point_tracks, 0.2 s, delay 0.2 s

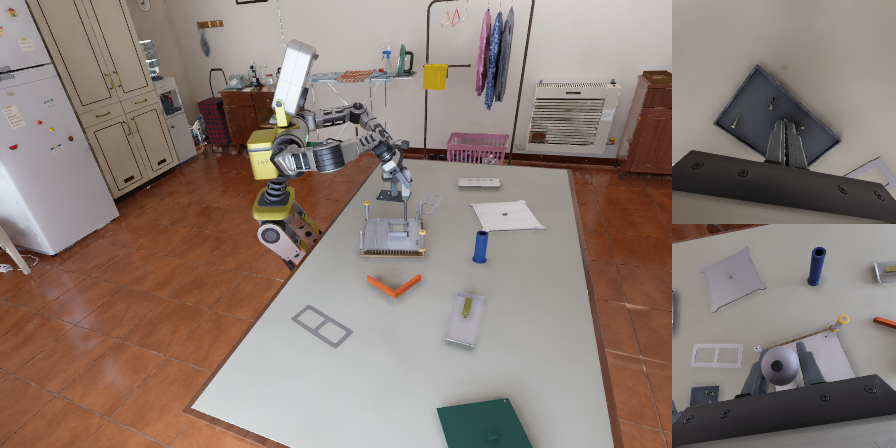R 271 -156 1448, 62 73 26, -27 52 -81, 35. L 280 -148 1848, 9 85 52, 99 -14 5, 2. Base. Camera 873, -9 -85 -52
0: (388.4, 156.3, 1.416)
1: (408.1, 178.2, 1.470)
2: (406.4, 184.6, 1.425)
10: (393.1, 168.8, 1.786)
11: (395.7, 191.7, 1.849)
12: (391.2, 192.3, 1.848)
base: (0.000, 0.000, 0.000)

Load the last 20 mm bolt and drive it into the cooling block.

0: (388.4, 157.0, 1.417)
1: (407.8, 180.0, 1.463)
2: (406.7, 184.0, 1.435)
10: (393.1, 169.2, 1.787)
11: (395.7, 192.1, 1.850)
12: (390.8, 192.7, 1.849)
